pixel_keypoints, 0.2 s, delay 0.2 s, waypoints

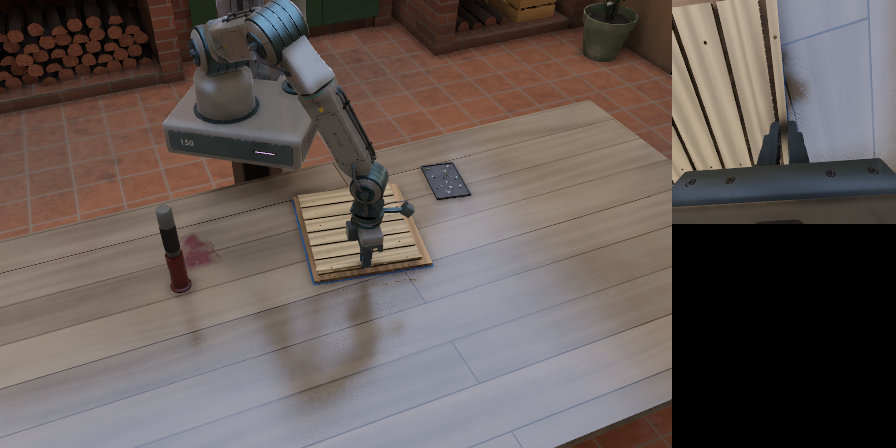R 68 82 1481, 0 75 67, 19 65 -73, 8. Base. Camera 1097, 0 -75 -66

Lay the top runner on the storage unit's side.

R532501510530553508532563512 B500500500
